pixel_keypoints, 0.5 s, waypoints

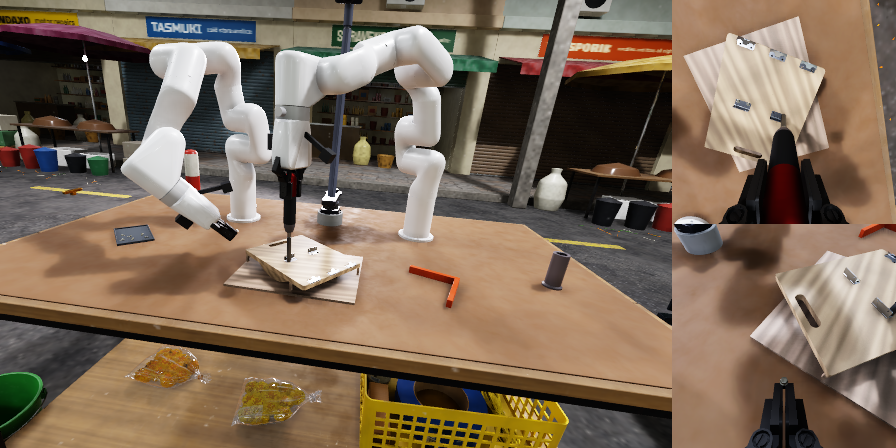R -300 20 856, 61 60 52, 41 32 -85, 2. L -106 -86 730, -7 95 30, -43 24 -87, 29. Camera 391, 7 -95 -32

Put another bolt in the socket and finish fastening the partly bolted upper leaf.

R354468500390508496391510504 L455361495450442504458439487
